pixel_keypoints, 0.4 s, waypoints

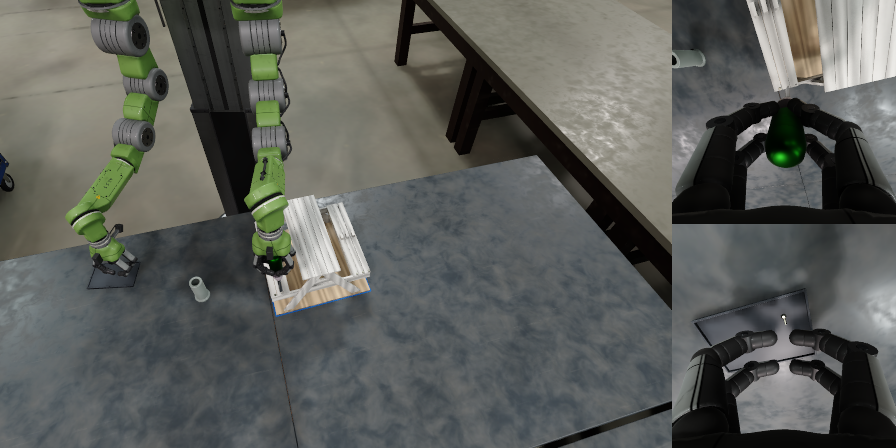R -703 151 1300, -2 66 75, 98 14 -10, 11, tips 18 -14 130, 18 13 131, -18 13 130, -18 -13 130. L -162 115 1056, -5 64 76, 100 2 4, 7, tips 22 11 142, 18 -13 143, -18 -6 141, -18 11 142. Base. Camera 1909, 0 -62 -78

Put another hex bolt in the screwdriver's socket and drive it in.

R270534500282566500289568501t500500500i500500500m500501500r500500500 L435522504443563503435563504t496486492i500527485m500519488r500475485 B500500500
